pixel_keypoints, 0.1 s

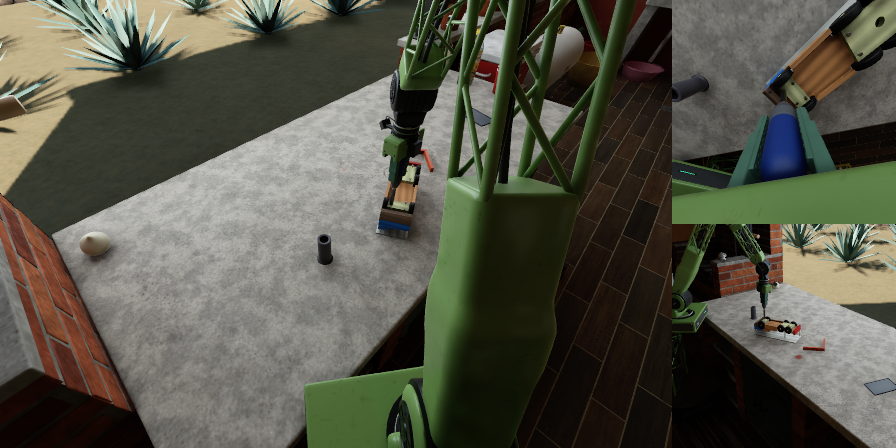R 171 -130 838, 0 69 72, 70 -51 49, 32. Base. Head -8 48. Camera 739, 0 -67 -74

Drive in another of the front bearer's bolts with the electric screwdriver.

R566370494558430505562425486 E501500
